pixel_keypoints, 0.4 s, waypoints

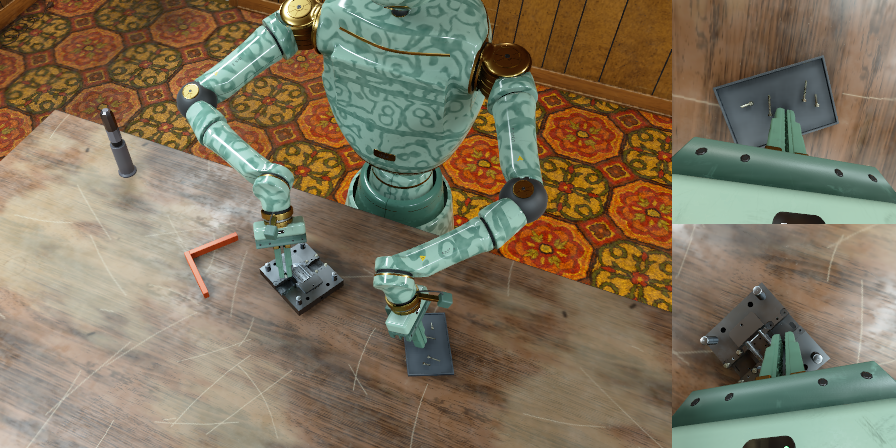R -115 107 1513, 9 92 38, -99 14 -10, 6. L 178 247 1424, 32 72 62, -46 69 -56, 2. Base. Camera 1279, -2 -63 -77

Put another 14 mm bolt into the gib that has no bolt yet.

R442496501452569501444570501 L568617500581676502584668499 B500500500
